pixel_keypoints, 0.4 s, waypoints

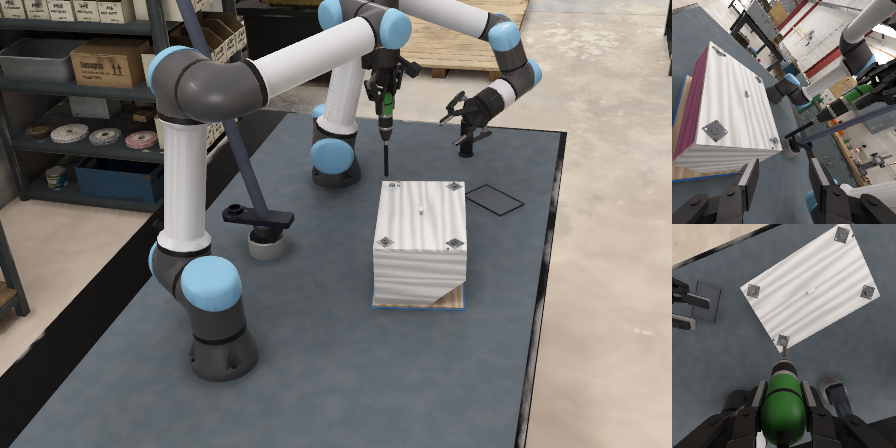R 117 -288 1885, 6 85 53, -60 45 -66, 35. L 297 -239 2012, -76 57 -30, -57 -81 -9, 53. Camera 1143, -6 -85 -53

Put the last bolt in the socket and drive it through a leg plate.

R545249501552316499541325503 L652305500606327516627354493
